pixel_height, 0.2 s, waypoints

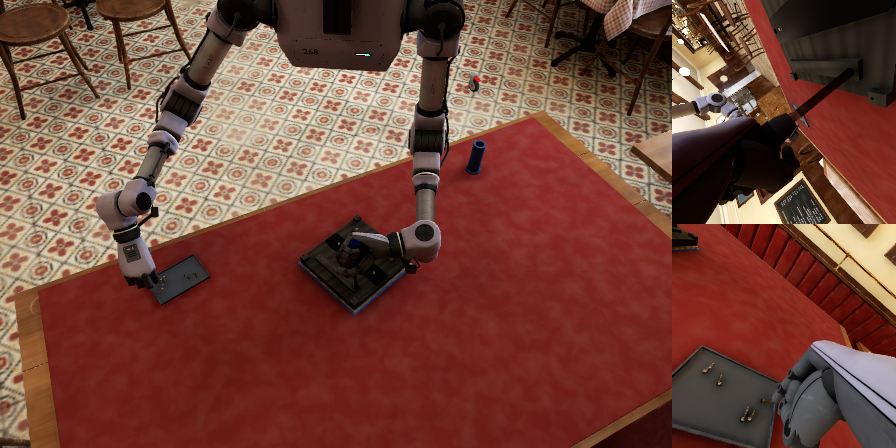R -478 1157 763, -1 100 0, 43 0 -90, 0, tips 21 44 81, 20 47 124, 5 43 74, -11 40 66, -27 38 59. L 5 1034 702, -71 12 -70, 68 -16 -72, 0, tips 35 -64 103, 21 -38 67, 5 -38 67, -11 -33 63, -26 -31 59. Base. Camera 1205, 0 77 64, 100 0 0

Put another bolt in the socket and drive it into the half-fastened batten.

R152279050501500499500t500500500i500500500m500500500r500500500l500500500 L337273167499500500500t500499498i500494491m502493488r500493491l499490490 B500500500
